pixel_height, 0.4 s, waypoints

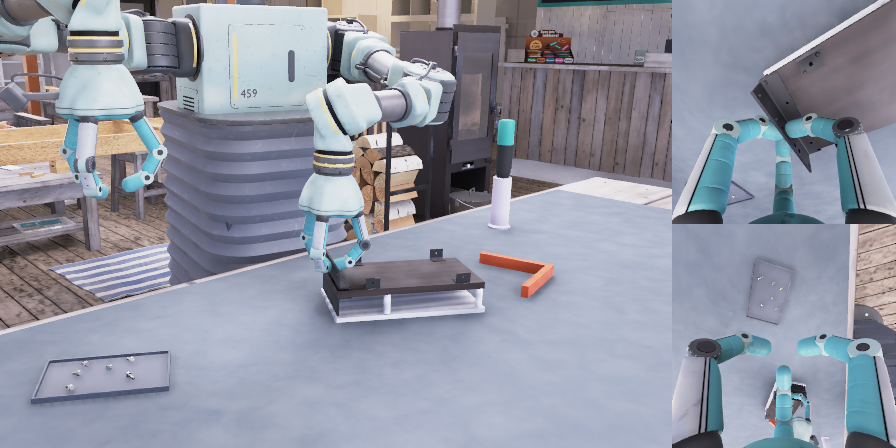R -267 175 771, 0 100 0, 3 0 100, 32, tips 0 -24 133, 21 12 133, -21 12 133. L -9 332 950, -4 100 -1, 98 4 20, 0, tips 0 10 132, 5 -4 132, -7 -4 131. Base. Camera 389, 0 26 96, 100 -1 0

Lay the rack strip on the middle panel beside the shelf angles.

R107192214500500500499t500500500i500500500m500500500 L327271055500500500499t499486488i490514488m514509487 B500500500
